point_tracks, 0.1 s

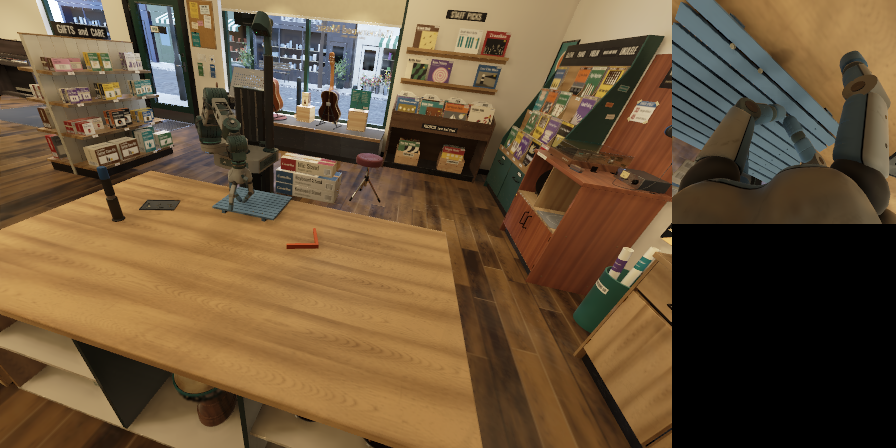R -444 -118 1327, -8 86 51, -97 -19 17, 2, tips 0 -10 156, 97 0 156, 0 11 156, -98 0 156. Base. Camera 695, 10 -85 -51
0: (239.0, 174.2, 1.266)
1: (243.4, 198.6, 1.325)
2: (239.1, 197.8, 1.329)
3: (0.000, -0.010, 0.156)
4: (0.097, 0.000, 0.156)
5: (0.000, 0.011, 0.156)
6: (-0.098, 0.000, 0.156)
base: (0.000, 0.000, 0.000)

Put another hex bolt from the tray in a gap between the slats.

0: (250.7, 175.1, 1.276)
1: (254.2, 199.2, 1.336)
2: (250.3, 198.4, 1.339)
3: (0.000, -0.004, 0.152)
5: (0.000, 0.001, 0.150)
